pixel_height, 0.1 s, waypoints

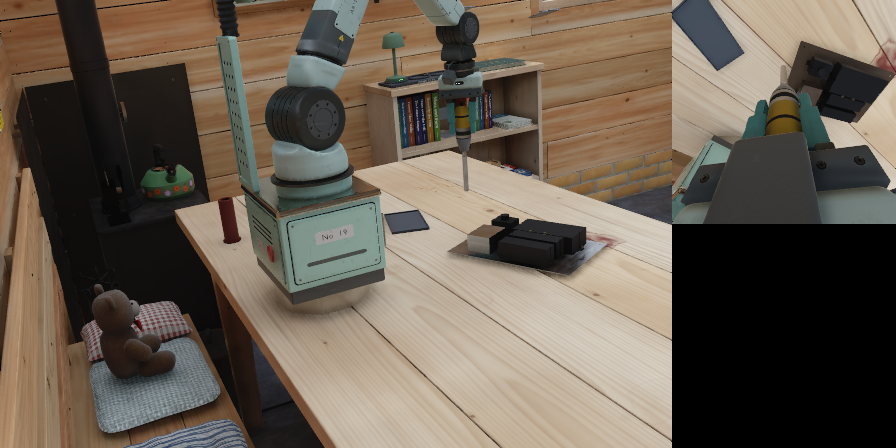R 254 362 1622, 0 100 1, 97 0 -25, 36. Camera 622, -4 33 94, 99 11 0

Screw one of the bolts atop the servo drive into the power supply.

R495132258500529500464
